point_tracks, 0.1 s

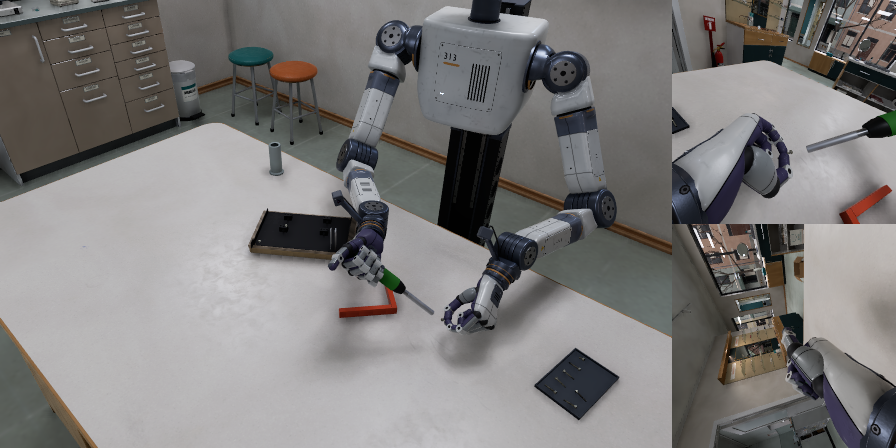R 66 64 956, 29 0 -96, -59 79 -18, 0, tips 54 100 78, 23 34 62, 5 31 67, -11 34 72, -28 43 76. L 226 209 1075, -79 52 33, -4 -58 81, 0, tips 18 -41 106, 19 -53 108, 6 -45 63, -10 -43 56, -22 -42 51. Base. Camera 856, 0 -81 -59
0: (350.1, 253.5, 1.071)
1: (373.7, 252.9, 0.958)
2: (367.5, 261.5, 0.955)
3: (0.054, 0.100, 0.078)
4: (0.023, 0.034, 0.062)
5: (0.005, 0.031, 0.067)
6: (-0.011, 0.034, 0.072)
7: (-0.028, 0.043, 0.076)
10: (494.3, 296.1, 1.035)
11: (442.2, 319.5, 1.083)
12: (444.2, 326.6, 1.067)
13: (0.018, -0.041, 0.106)
14: (0.019, -0.053, 0.108)
15: (0.006, -0.045, 0.063)
16: (-0.010, -0.043, 0.056)
17: (-0.022, -0.042, 0.051)
base: (0.000, 0.000, 0.000)

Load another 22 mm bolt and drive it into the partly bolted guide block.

0: (350.2, 253.3, 1.071)
1: (373.8, 252.9, 0.958)
2: (367.6, 261.5, 0.954)
4: (0.022, 0.035, 0.061)
5: (0.005, 0.033, 0.063)
6: (-0.011, 0.035, 0.070)
7: (-0.029, 0.043, 0.075)
10: (489.6, 292.9, 1.037)
11: (437.6, 316.9, 1.082)
12: (439.7, 323.8, 1.066)
13: (0.018, -0.045, 0.104)
14: (0.020, -0.049, 0.105)
15: (0.007, -0.044, 0.063)
17: (-0.021, -0.041, 0.051)
